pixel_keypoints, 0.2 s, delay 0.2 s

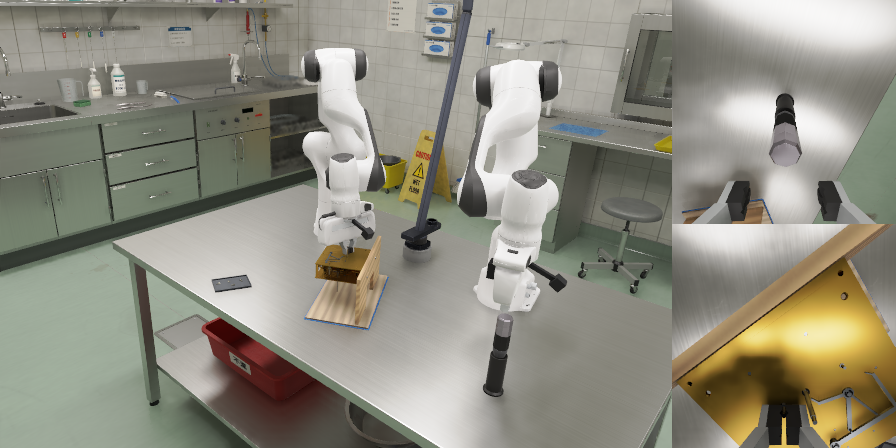R 37 77 1655, 6 97 25, -77 21 -60, 3. L 382 165 1208, -3 92 39, -47 33 -82, 52. Camera 858, 3 -92 -39

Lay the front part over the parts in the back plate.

R509480500516535503506538498 L679537500
